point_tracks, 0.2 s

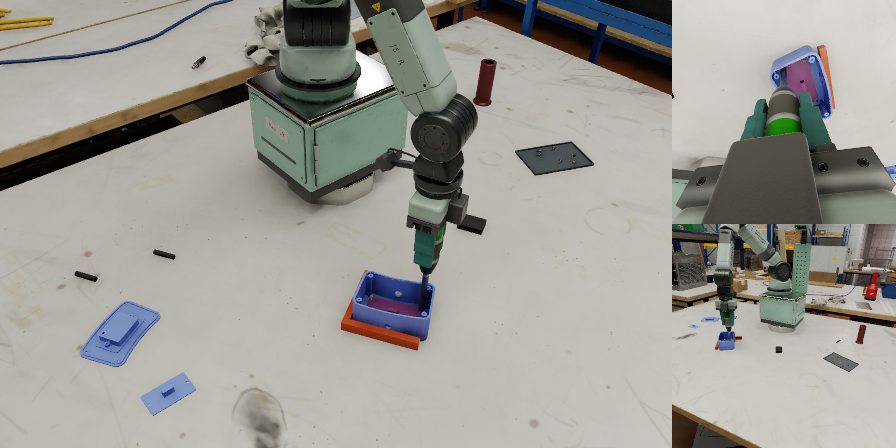R 145 40 980, 0 76 65, -46 57 -67, 35. Camera 816, 0 -76 -65
0: (435.5, 187.5, 0.902)
1: (433.9, 238.4, 0.998)
2: (421.2, 259.4, 0.961)

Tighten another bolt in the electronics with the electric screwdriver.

0: (427.4, 192.1, 0.903)
1: (425.5, 247.9, 0.989)
2: (420.7, 255.9, 0.976)
